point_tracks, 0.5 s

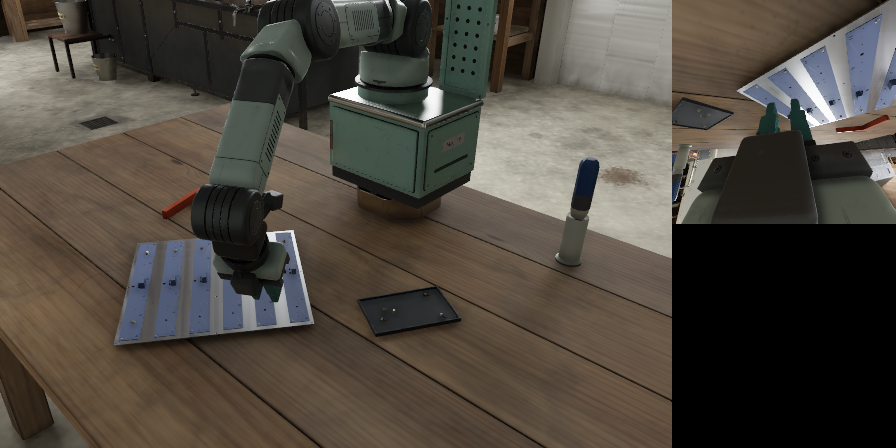R -110 104 936, 12 52 85, -97 -11 20, 20. Camera 609, 0 -88 -48
0: (247.0, 252.7, 0.835)
1: (277.4, 290.7, 0.932)
2: (253.3, 287.3, 0.940)

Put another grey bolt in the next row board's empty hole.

0: (263.6, 259.1, 0.836)
1: (307.3, 294.0, 0.925)
2: (287.0, 285.7, 0.945)
